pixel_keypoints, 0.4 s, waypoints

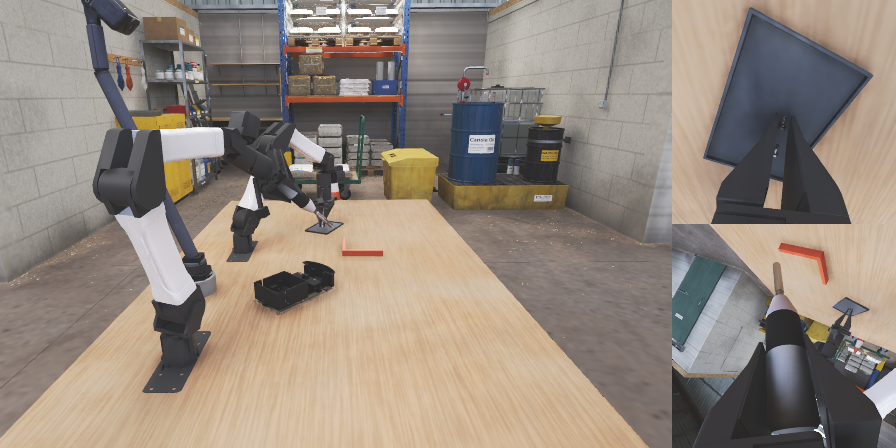R -108 -71 1052, 58 28 76, -76 51 39, 36. L -54 0 1626, 2 95 32, -98 -5 20, 11. Camera 498, -1 -96 -30

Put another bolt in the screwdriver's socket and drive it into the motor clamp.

R423429499464448501451463497 L485455500483499500488500501
